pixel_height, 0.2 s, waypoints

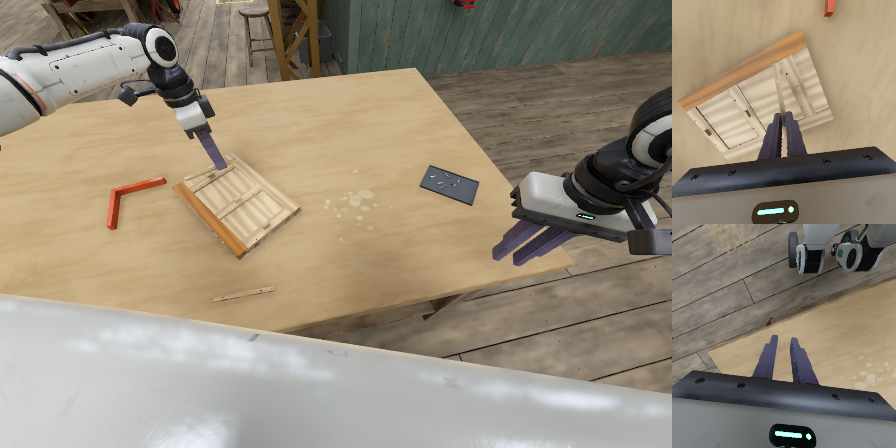R 310 390 190, 0 100 0, -95 0 31, 23. L -303 438 479, 6 100 -2, -50 4 87, 9. Base. Camera 521, 0 84 55, 100 0 0

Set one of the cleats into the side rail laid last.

R508253132500500501500 L217162071501475505491 B500500500
